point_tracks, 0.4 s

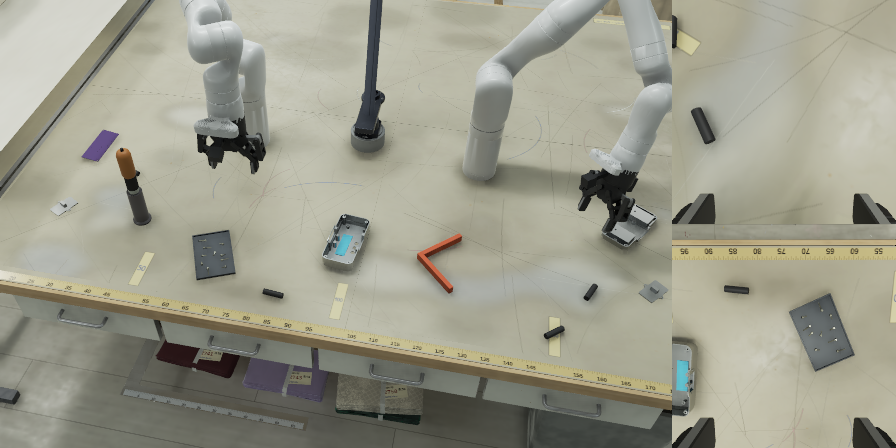R -226 -130 1552, 1 69 72, -98 -15 15, 85. L 622 -17 1684, -26 82 50, -37 -57 74, 85. Camera 1328, -1 -69 -72
0: (226.4, 120.9, 1.466)
1: (255.8, 167.3, 1.544)
2: (210.3, 161.0, 1.560)
10: (617.3, 172.9, 1.623)
11: (580.3, 203.8, 1.722)
12: (608.3, 228.5, 1.645)

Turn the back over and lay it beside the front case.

10: (644.4, 170.9, 1.670)
11: (601.8, 201.9, 1.756)
12: (638.3, 224.8, 1.697)
